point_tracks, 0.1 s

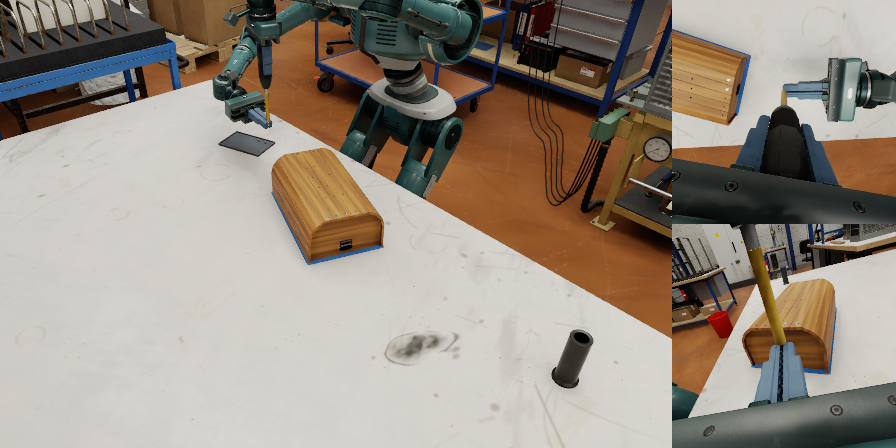R -189 -273 1485, 65 58 -49, -75 39 -54, 2. L -179 -396 1383, -2 80 60, -43 -55 72, 31. Base. Camera 1586, 1 -80 -60
0: (240.1, 101.3, 1.543)
1: (268.5, 121.0, 1.491)
2: (262.0, 123.4, 1.479)
10: (261.0, 17.2, 1.310)
11: (260.7, 62.5, 1.401)
12: (267.5, 69.5, 1.364)
base: (0.000, 0.000, 0.000)

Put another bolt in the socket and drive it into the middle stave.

0: (240.2, 101.2, 1.543)
1: (268.9, 120.9, 1.491)
2: (261.9, 123.4, 1.479)
10: (261.1, 16.8, 1.309)
11: (262.3, 64.3, 1.388)
12: (266.0, 66.9, 1.375)
